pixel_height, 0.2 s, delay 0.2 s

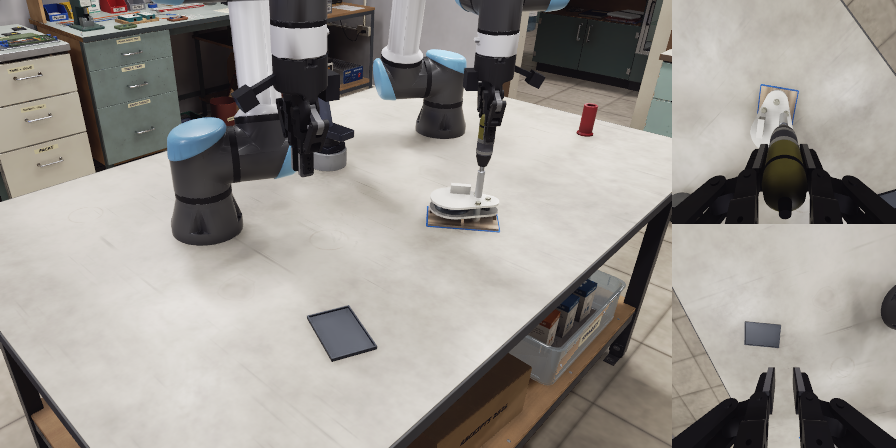R -48 337 790, 0 100 -1, -46 1 89, 18. L 303 409 1104, 2 100 0, 1 0 -100, 33. Camera 628, 0 50 87, 100 0 0

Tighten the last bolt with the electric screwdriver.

R301156291500500500500 L487128220499500500490
